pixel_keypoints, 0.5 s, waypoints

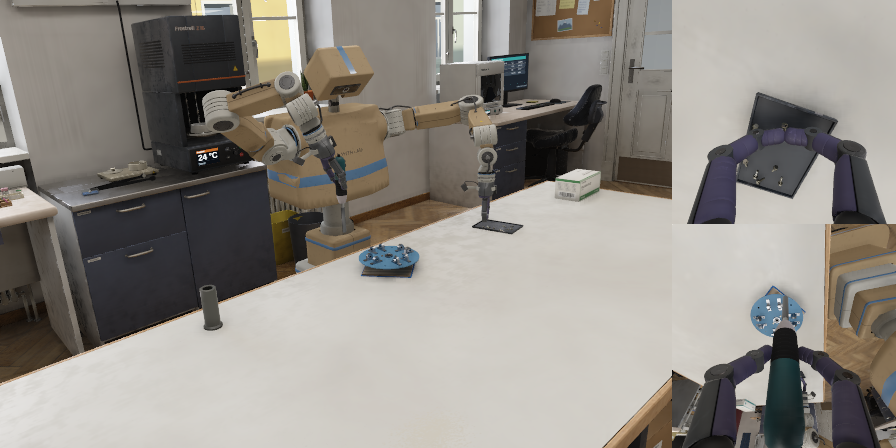R 12 -113 1538, 43 79 44, -41 -26 87, 24, tips 0 -19 145, 0 21 146. L 532 -7 1951, 4 97 24, 35 -24 91, 0, tips 0 8 129, 0 -6 130. Base. Camera 643, -7 -95 -31

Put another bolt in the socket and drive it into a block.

R490383504511439507506435499t500527488i500459475 L648441498646491497647493497t500498499i500504498 B500501500
